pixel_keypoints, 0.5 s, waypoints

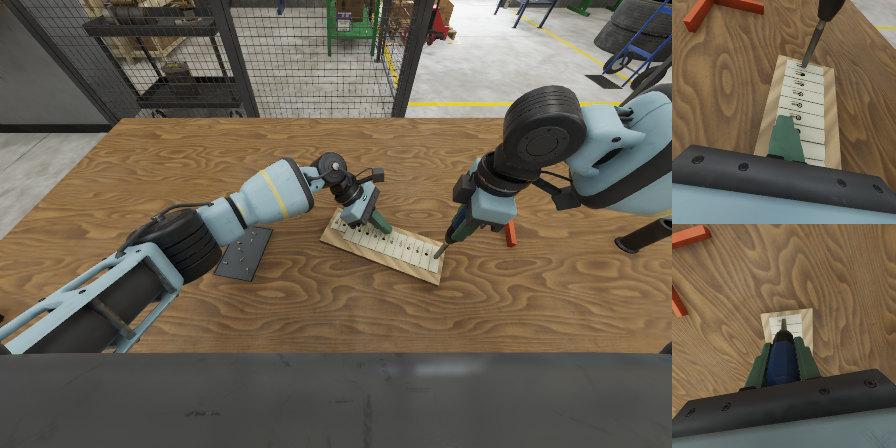R 239 7 433, 0 57 82, -29 79 -55, 28. L 127 12 568, 71 62 34, -40 75 -53, 0. Base. Head 0 55. Camera 1263, 0 -57 -82

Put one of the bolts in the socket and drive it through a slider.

R656441514620500493621512529 L517459502547512499550500506 B500500500
